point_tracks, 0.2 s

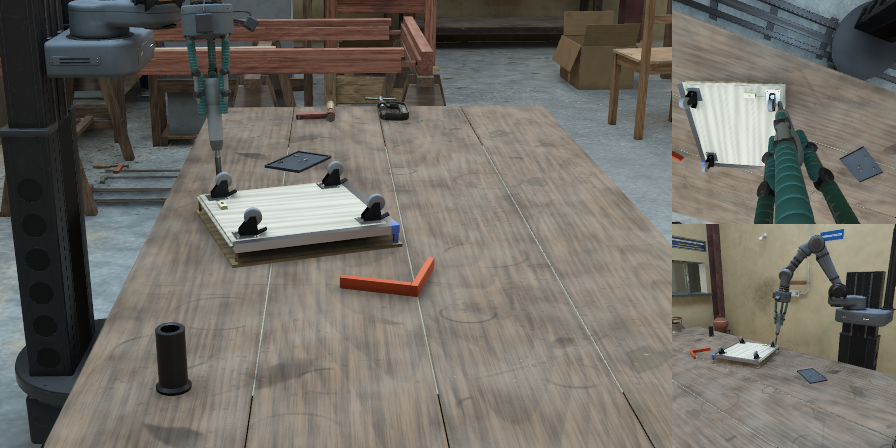R -243 -233 1998, 5 98 18, -88 -4 48, 33. Base. Camera 649, -1 -94 -33
0: (208.4, 44.6, 1.977)
1: (223.7, 105.7, 1.985)
2: (201.9, 106.0, 2.011)
base: (0.000, 0.000, 0.000)

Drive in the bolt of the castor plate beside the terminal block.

0: (209.4, 45.4, 1.974)
1: (222.0, 106.5, 1.986)
2: (205.8, 106.8, 2.005)
